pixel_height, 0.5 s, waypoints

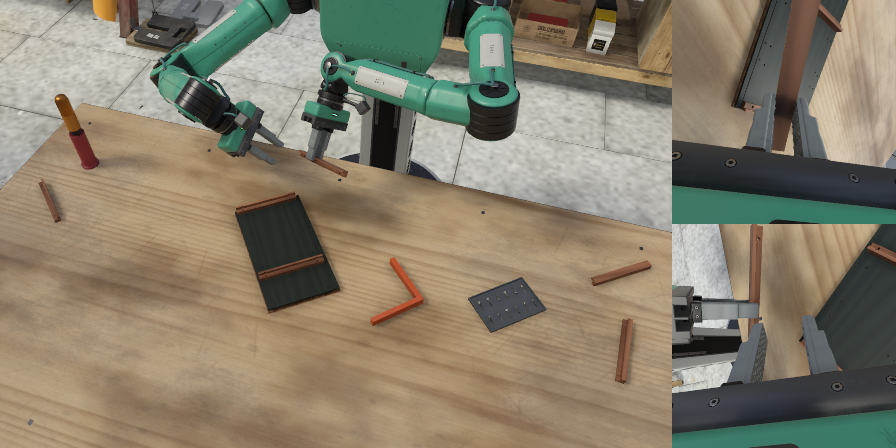R -135 876 931, 67 74 7, -35 40 -85, 33. L -47 947 995, -29 78 -56, -68 -57 -45, 16. Base. Camera 1122, 0 77 64, 100 0 0

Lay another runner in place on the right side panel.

R273145272514513486500 L287152205458523494484 B500500500
